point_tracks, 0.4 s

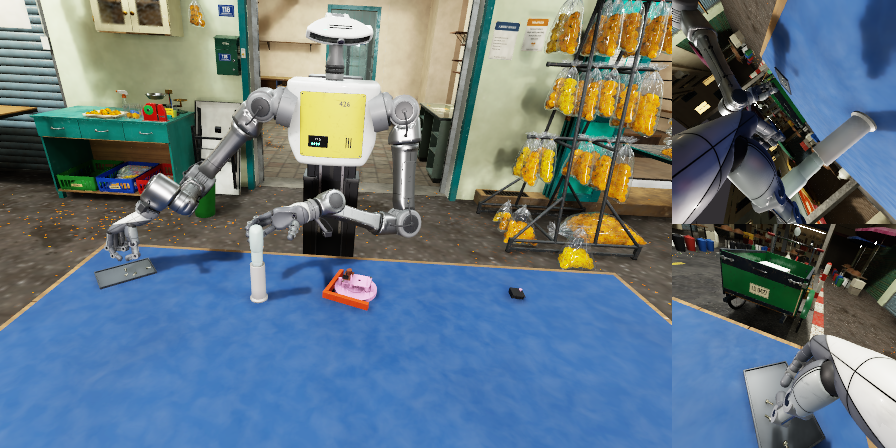R -611 103 1064, -3 99 12, -100 -4 5, 0, tips 18 38 122, 19 63 124, 7 47 80, -11 43 71. L -176 37 996, -28 45 -85, 96 4 -29, 104, tips 9 10 133, 25 -111 135, 6 -113 136, -12 -113 132. Base. Camera 628, 5 -90 -43
0: (121.7, 217.3, 1.049)
1: (126.8, 258.8, 1.064)
2: (120.0, 258.5, 1.065)
3: (0.018, 0.038, 0.122)
4: (0.019, 0.063, 0.124)
5: (0.007, 0.047, 0.080)
6: (-0.011, 0.043, 0.071)
10: (287.1, 217.1, 1.098)
11: (290.8, 237.8, 0.978)
12: (249.5, 235.4, 1.015)
13: (0.009, 0.010, 0.133)
14: (0.025, -0.111, 0.135)
15: (0.006, -0.113, 0.136)
16: (-0.012, -0.113, 0.132)
base: (0.000, 0.000, 0.000)

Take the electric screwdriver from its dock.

0: (121.7, 217.4, 1.049)
1: (126.8, 258.8, 1.064)
2: (120.1, 258.5, 1.065)
5: (0.007, 0.046, 0.080)
6: (-0.011, 0.043, 0.072)
10: (281.0, 223.0, 1.064)
11: (284.1, 245.2, 0.944)
12: (241.6, 242.4, 0.980)
13: (0.009, 0.009, 0.133)
14: (0.025, -0.113, 0.135)
16: (-0.011, -0.112, 0.132)
